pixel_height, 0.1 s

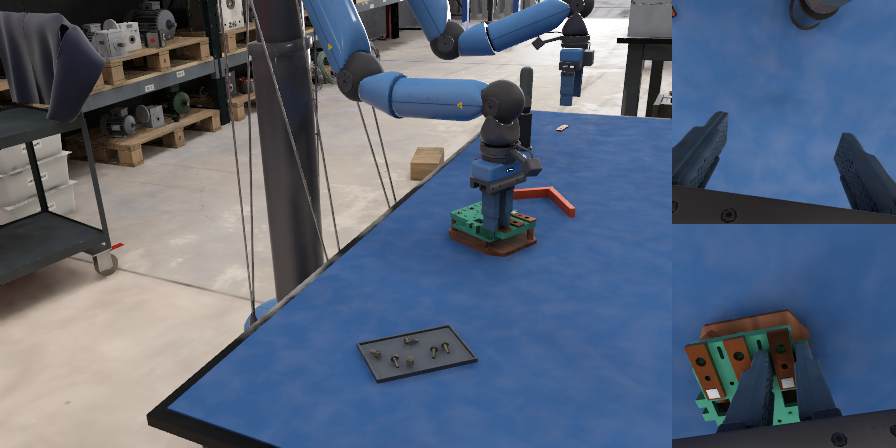R 268 502 1153, 0 100 1, -82 1 -58, 22. L 569 407 1701, 0 100 0, 49 0 87, 94. Base. Camera 559, -2 39 92, 100 6 0

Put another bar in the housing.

R496220060500500500500 L567097149500496499500 B500500500
